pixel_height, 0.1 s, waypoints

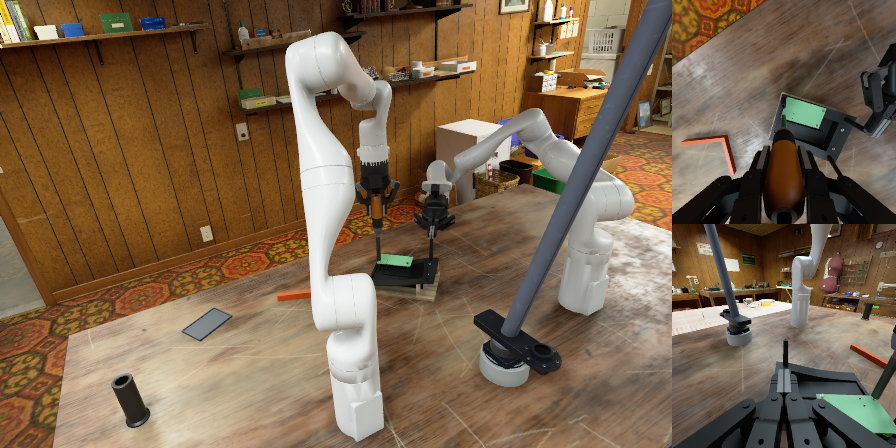R 230 568 1055, -29 21 -93, -95 0 30, 0. L 71 477 1050, 0 100 0, 100 0 -4, 30. Camera 708, -4 44 90, 100 9 0

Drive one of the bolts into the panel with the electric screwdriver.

R431232135502501499500 L376210222500499500470
